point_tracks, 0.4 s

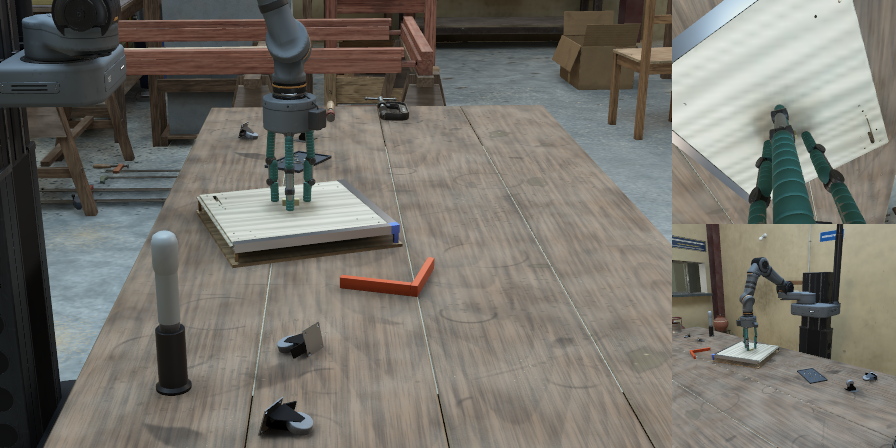R -87 -51 1939, 0 94 33, -86 17 -48, 56. Base. Camera 649, -1 -94 -33
0: (289.0, 136.1, 1.899)
1: (307.0, 193.5, 1.958)
2: (272.1, 199.5, 1.921)
base: (0.000, 0.000, 0.000)

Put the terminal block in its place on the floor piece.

0: (288.7, 137.7, 1.901)
1: (300.7, 196.1, 1.953)
2: (278.2, 200.1, 1.929)
